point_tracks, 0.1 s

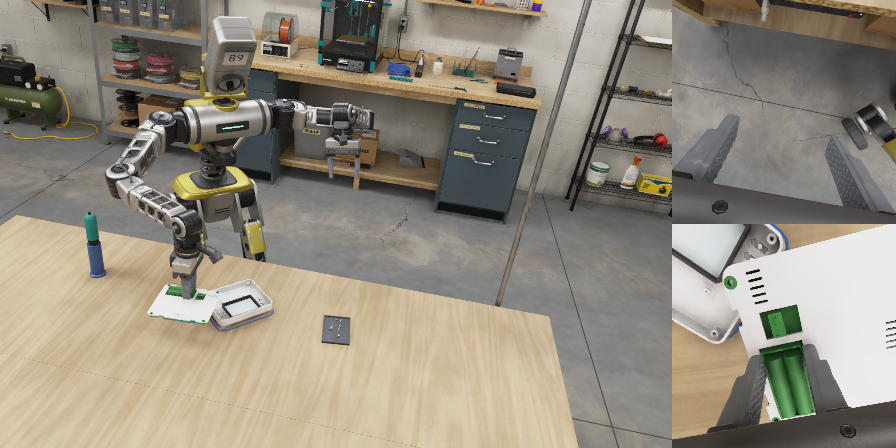R -397 180 1502, -10 87 49, -10 48 -87, 34. L 27 -166 1862, 3 94 33, -97 -6 23, 77. Base. Camera 1036, 9 -87 -49
0: (187.1, 252.0, 1.443)
1: (191.7, 283.5, 1.525)
2: (185.1, 295.1, 1.478)
10: (342.2, 138.2, 1.822)
11: (329.0, 173.1, 1.874)
12: (357.2, 174.1, 1.851)
base: (0.000, 0.000, 0.000)

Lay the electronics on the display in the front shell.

0: (199.7, 252.3, 1.453)
1: (200.8, 284.6, 1.530)
2: (200.7, 294.2, 1.493)
10: (342.3, 138.2, 1.823)
11: (329.1, 173.2, 1.874)
12: (357.3, 174.2, 1.851)
